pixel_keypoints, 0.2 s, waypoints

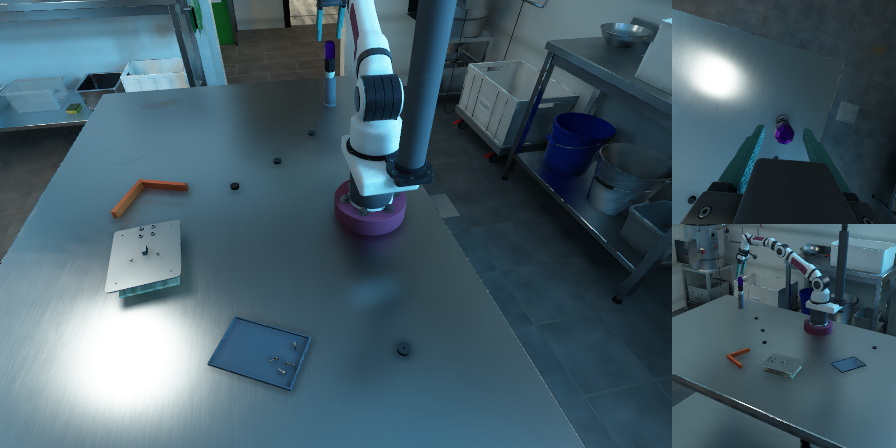R -23 -605 1173, -10 55 83, 92 -26 29, 56. Camera 588, 0 -73 -68

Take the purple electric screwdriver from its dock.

R495176520481235519503231518
